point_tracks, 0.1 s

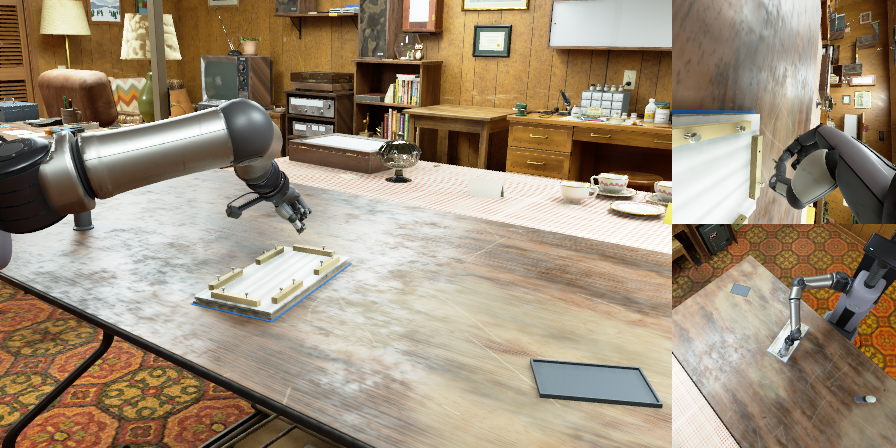R -64 16 1309, 55 81 20, 1 -25 97, 0, tips 15 34 90, 16 45 91, 5 36 59, -8 34 53. Base. Camera 438, 1 -96 -27
0: (269.5, 182.3, 1.284)
1: (303.1, 231.9, 1.299)
2: (303.7, 229.3, 1.318)
3: (0.015, 0.034, 0.090)
4: (0.016, 0.045, 0.091)
5: (0.005, 0.036, 0.059)
6: (-0.008, 0.034, 0.053)
base: (0.000, 0.000, 0.000)

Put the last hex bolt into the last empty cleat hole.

0: (269.6, 186.7, 1.312)
1: (305.1, 233.8, 1.311)
2: (307.5, 231.3, 1.329)
4: (0.016, 0.044, 0.091)
5: (0.005, 0.036, 0.060)
